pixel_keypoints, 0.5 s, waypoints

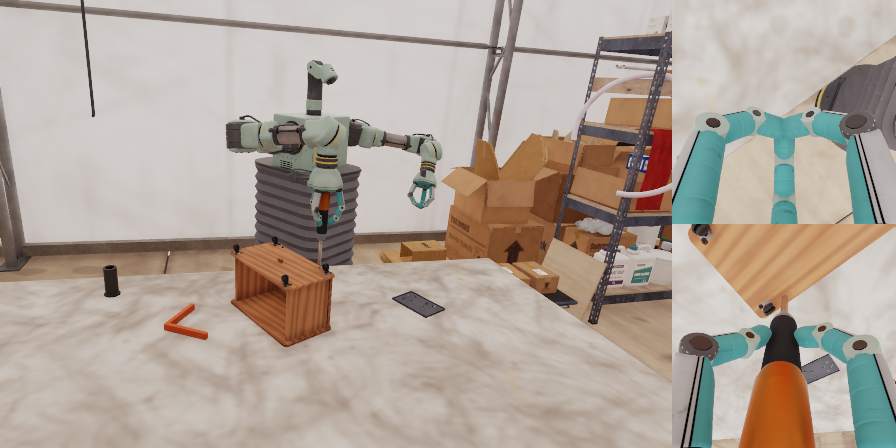R -37 -10 1263, -7 96 28, 44 -23 87, 22, tips 0 -21 144, 16 9 144, -16 9 144. L 326 -63 1778, -23 95 -19, -94 -27 -19, 0, tips 0 5 132, 4 -3 132, -6 -3 132. Base. Camera 705, 6 -95 -31

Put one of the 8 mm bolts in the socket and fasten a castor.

R491388481485456487489453477t500527484i468480472m533481473 L588432500577473499587477501t500481482i475515471m525514472 B500500500
